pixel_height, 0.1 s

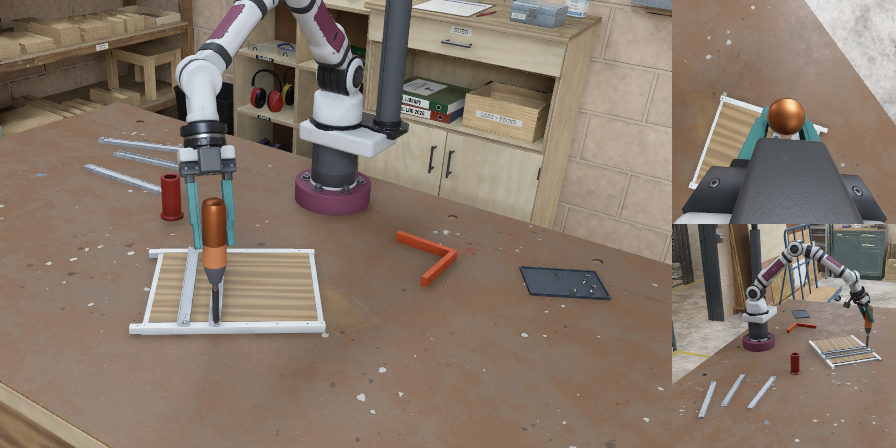R -152 522 941, 15 88 -46, -95 0 -32, 37. Camera 690, 3 46 89, 100 -6 0

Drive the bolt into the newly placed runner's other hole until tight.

R213239166501500500490
